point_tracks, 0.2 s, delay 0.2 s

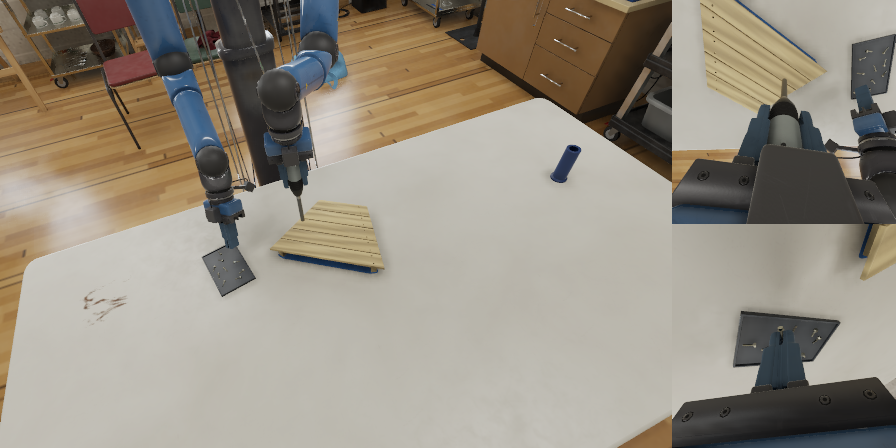R -279 50 1006, 10 91 41, 85 14 -51, 2. L -94 -102 860, 5 64 77, -98 16 -7, 33. Base. Camera 832, -6 -64 -76
0: (220.8, 199.9, 0.956)
1: (228.0, 240.9, 1.011)
2: (233.7, 242.2, 1.000)
10: (286.1, 135.5, 0.767)
11: (282.7, 180.1, 0.858)
12: (305.5, 176.5, 0.861)
base: (0.000, 0.000, 0.000)

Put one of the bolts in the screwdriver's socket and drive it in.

0: (223.5, 196.7, 0.969)
1: (228.8, 240.4, 1.006)
2: (235.9, 239.9, 1.003)
10: (286.0, 135.0, 0.767)
11: (289.7, 178.6, 0.858)
12: (298.4, 177.3, 0.860)
